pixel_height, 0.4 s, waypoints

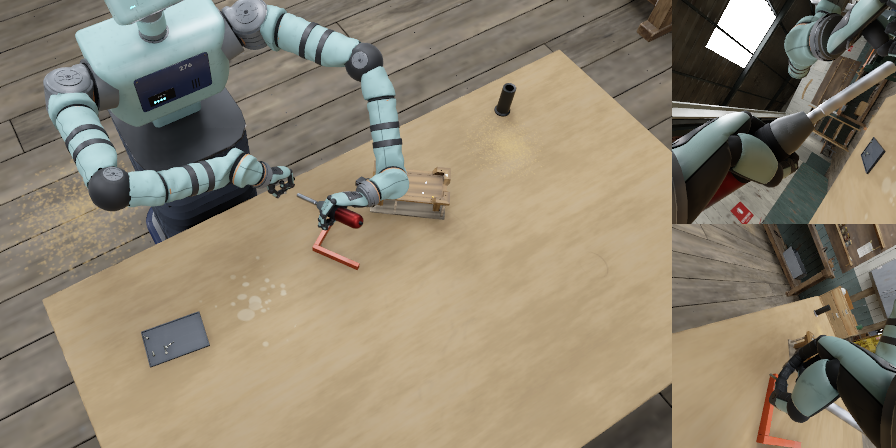R -130 1366 918, 16 97 -17, 74 -1 67, 0, tips 15 34 90, 16 45 91, 6 38 53. L -31 1292 779, -57 56 -60, 60 79 16, 0, tips 13 -34 102, 18 -39 104, 4 -34 100. Base. Camera 1492, 0 86 52, 100 0 0

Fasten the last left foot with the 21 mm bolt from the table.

R290194141499487500500t501504498i501495496m500500500 L322224200500500500500t494479490i497519488m500502498 B500500500
